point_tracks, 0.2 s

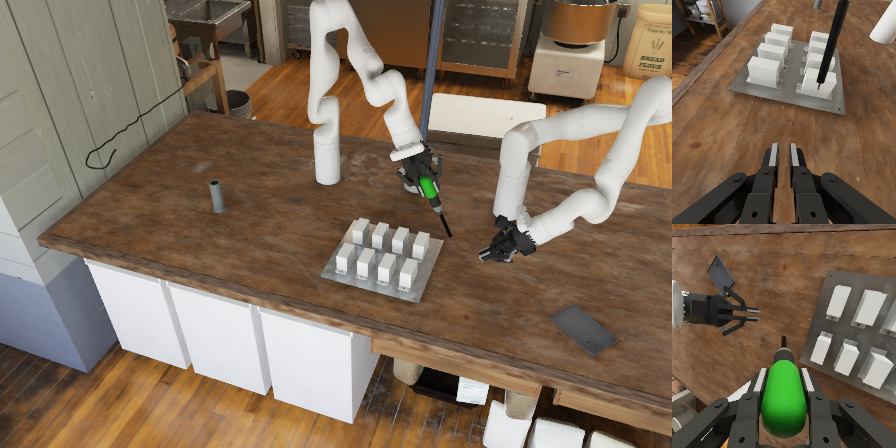R 258 -107 1576, 43 78 46, -89 27 38, 34. L 435 83 1607, -69 42 59, 19 -68 71, 11. Camera 1190, -3 -78 -62
0: (411.3, 149.2, 1.521)
1: (436.4, 182.1, 1.566)
2: (418.1, 187.9, 1.586)
10: (524.5, 235.0, 1.536)
11: (487.2, 248.2, 1.618)
12: (487.2, 256.0, 1.596)

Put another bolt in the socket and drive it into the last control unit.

0: (415.6, 145.6, 1.525)
1: (435.3, 179.3, 1.582)
2: (420.3, 184.9, 1.587)
10: (532.5, 239.5, 1.516)
11: (495.1, 253.5, 1.599)
12: (497.1, 262.8, 1.581)
